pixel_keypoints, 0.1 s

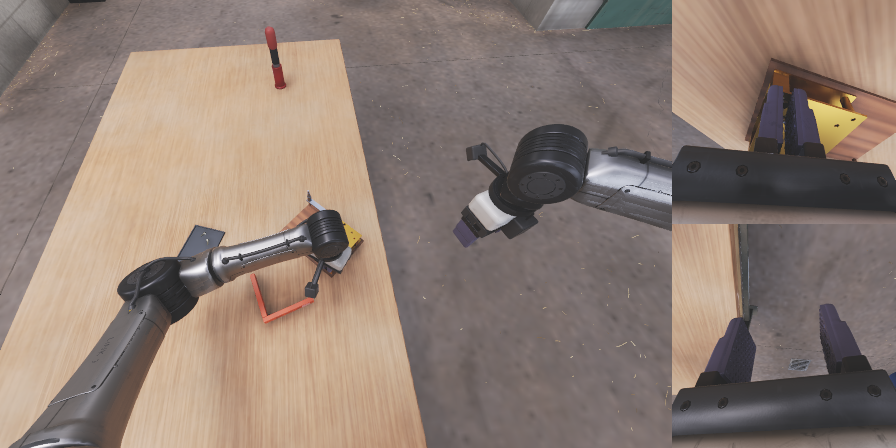R 261 8 479, 0 47 88, 90 -38 20, 60. L -17 100 675, 0 47 88, -86 -45 24, 7. Base. Head 2 62. Camera 703, 0 -47 -88

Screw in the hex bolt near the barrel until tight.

R681448499623518499658493500 L491529500490553499496560501 B500500500 E499500
